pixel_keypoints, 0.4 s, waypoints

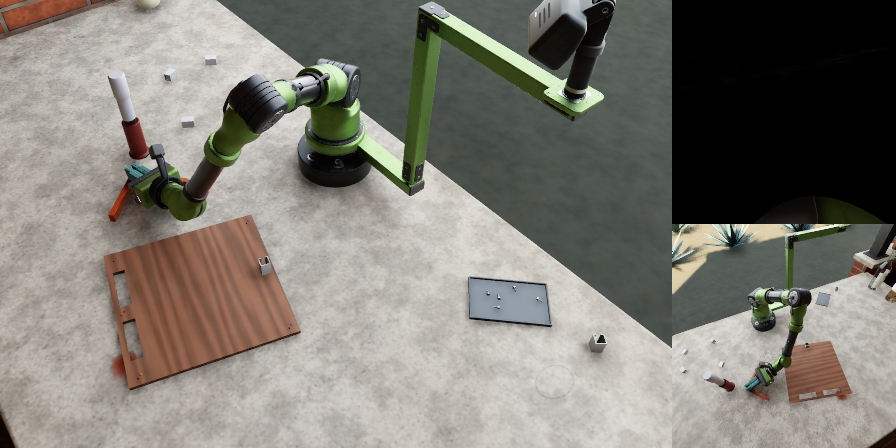R -440 -113 1371, -69 -34 64, -70 53 -47, 6. Camera 970, 0 -68 -74

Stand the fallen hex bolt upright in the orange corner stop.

R326446500306415502291428498
